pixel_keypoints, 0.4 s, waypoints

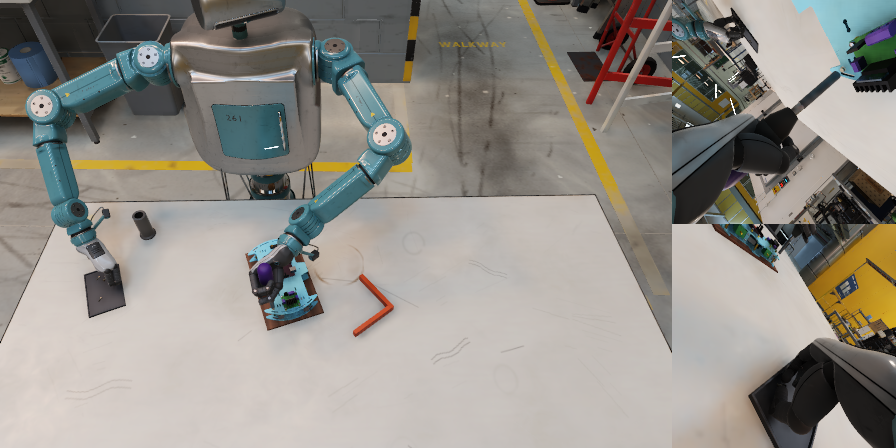R -630 160 1367, -3 73 68, 68 51 -52, 1, tips 18 35 105, 18 59 107, 7 44 74. L -160 185 1111, 7 86 -50, 99 -13 -9, 0, tips 36 -65 102, 19 -35 72, 5 -35 71. Base. Camera 1148, -1 -64 -77

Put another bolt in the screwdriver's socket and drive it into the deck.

R266539501278581499280585502t500504498i501496499m500500495 L430548499434617499426619499t497493496i503489483m501491486
